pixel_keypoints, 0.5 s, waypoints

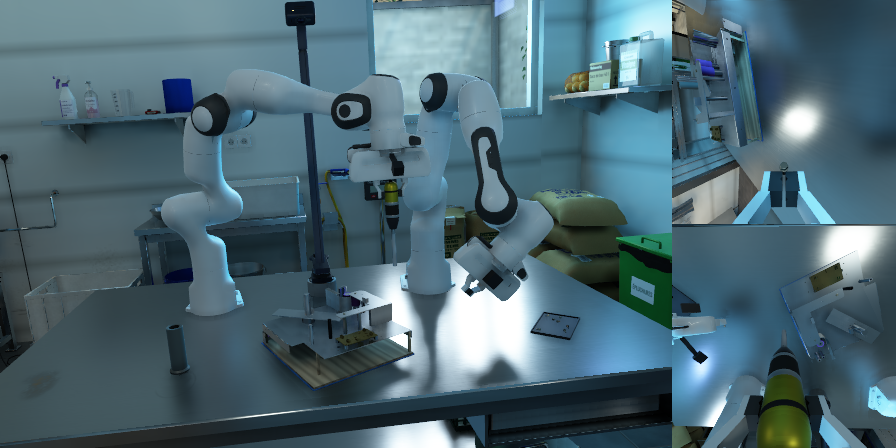R 138 -79 1237, 8 98 18, -99 9 -8, 34. L 351 174 1304, -66 73 15, 73 59 35, 3. Camera 572, -6 -98 -20

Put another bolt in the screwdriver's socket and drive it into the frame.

R551379500562449500545452500 L628555494586586497586584480
